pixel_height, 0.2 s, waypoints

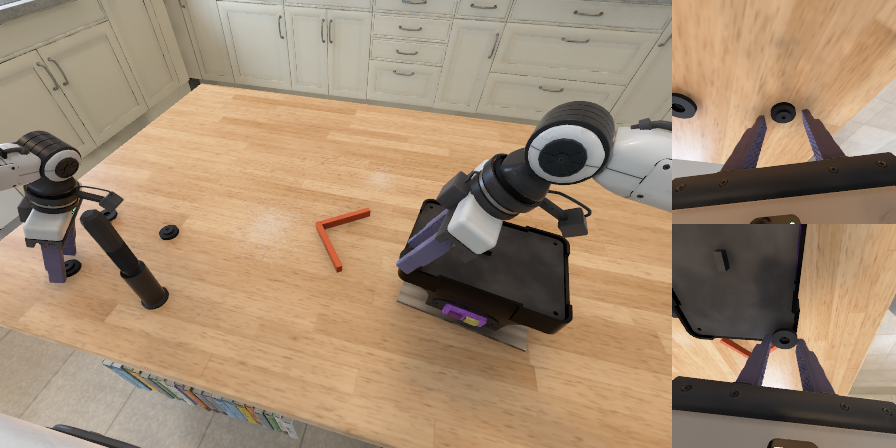R 120 401 311, -37 91 21, -50 0 -87, 39. L -544 523 381, -41 90 -11, 25 0 -97, 58. Base. Head 15 47. Camera 544, 0 73 68, 100 0 0

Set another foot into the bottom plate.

R412252144500500500490 L063263018500500500500 B500500500 E499500
